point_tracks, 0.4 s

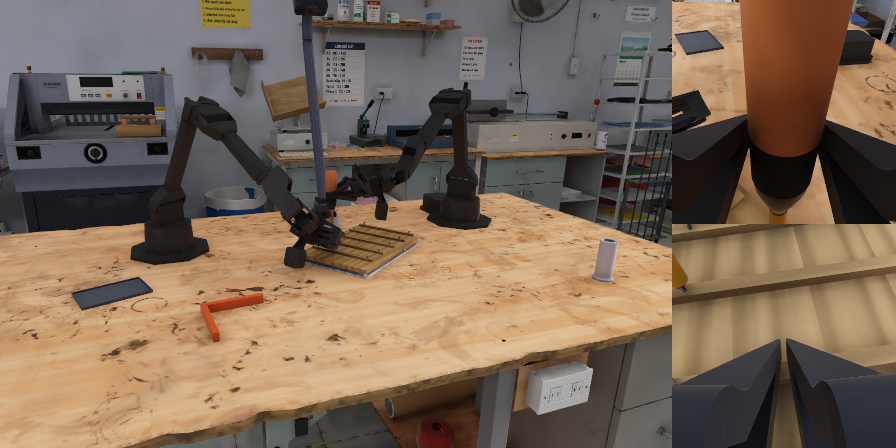R -4 59 1276, 48 45 75, 77 19 -61, 3. L -13 -80 1321, -95 31 -1, -10 -29 95, 30. Camera 1230, 1 -96 -29
0: (309.8, 224.7, 1.186)
1: (330.3, 244.4, 1.282)
2: (336.9, 246.2, 1.269)
10: (372.0, 180.2, 1.322)
11: (329.3, 191.6, 1.345)
12: (331.0, 195.8, 1.297)

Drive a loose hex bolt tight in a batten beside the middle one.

0: (309.8, 224.7, 1.185)
1: (330.2, 244.4, 1.282)
2: (336.9, 246.2, 1.269)
10: (372.2, 181.3, 1.322)
11: (329.6, 193.4, 1.339)
12: (331.0, 196.6, 1.301)
